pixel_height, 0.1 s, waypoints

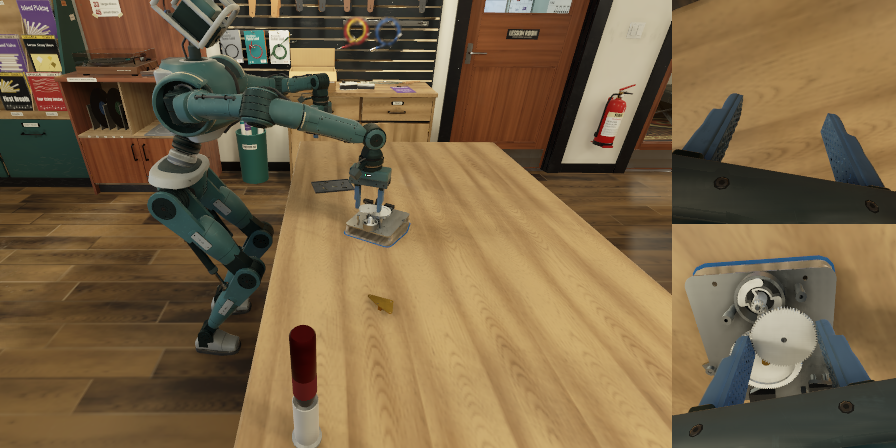R 101 517 1007, 0 100 1, -93 0 36, 54. L -59 481 1613, 0 100 0, 49 0 87, 69. Base. Camera 605, 1 50 87, 100 -1 0

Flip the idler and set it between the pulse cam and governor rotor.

R367207081500500500490 L320132123499500500500 B500500500
